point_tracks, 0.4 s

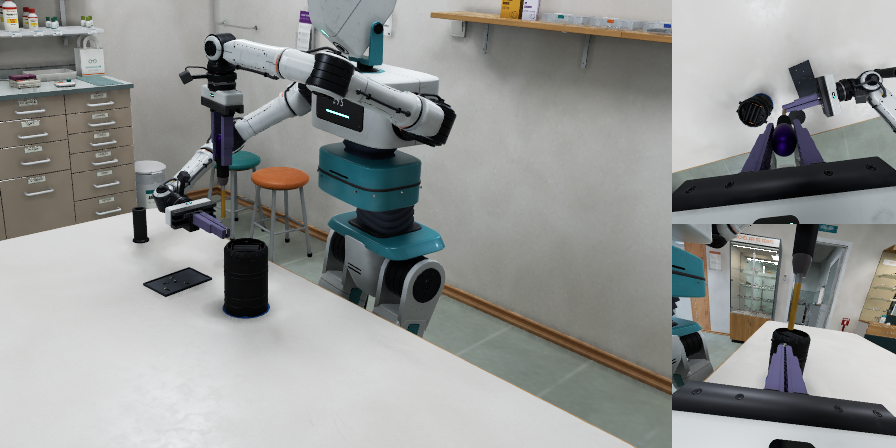R -280 20 1778, 70 34 -63, -71 22 -67, 2. L -271 -157 1702, -4 94 35, -57 -31 76, 35. Base. Camera 805, 4 -94 -35
0: (194.7, 215.0, 1.853)
1: (226.1, 230.2, 1.785)
2: (219.0, 232.2, 1.770)
10: (220.9, 107.2, 1.660)
11: (216.4, 154.4, 1.723)
12: (226.7, 159.9, 1.681)
base: (0.000, 0.000, 0.000)

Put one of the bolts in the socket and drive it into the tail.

0: (194.8, 215.0, 1.853)
1: (225.9, 230.3, 1.784)
2: (219.3, 232.1, 1.771)
10: (222.8, 113.3, 1.667)
11: (221.4, 161.9, 1.717)
12: (225.2, 164.0, 1.701)
